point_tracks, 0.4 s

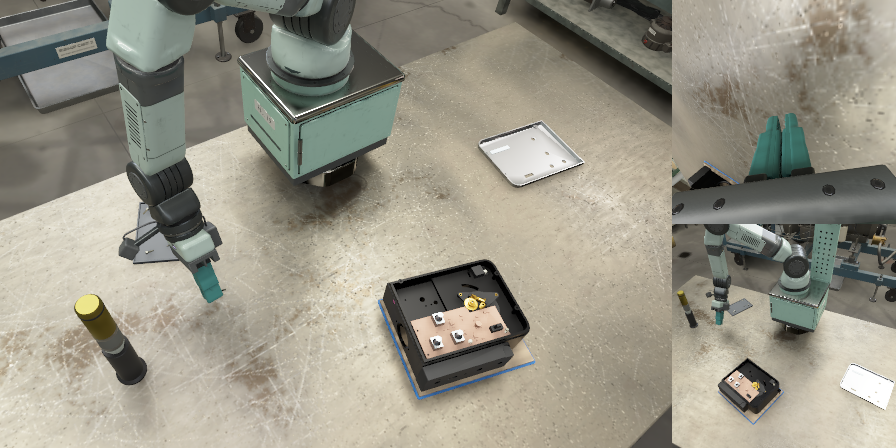R -213 115 858, 22 84 49, -58 -30 76, 6. Camera 829, 8 -60 -80
0: (184.5, 231.7, 0.799)
1: (213.2, 293.4, 0.848)
2: (207.3, 287.3, 0.868)

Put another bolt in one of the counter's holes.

0: (229.3, 250.5, 0.783)
1: (264.7, 311.7, 0.822)
2: (256.8, 310.5, 0.835)
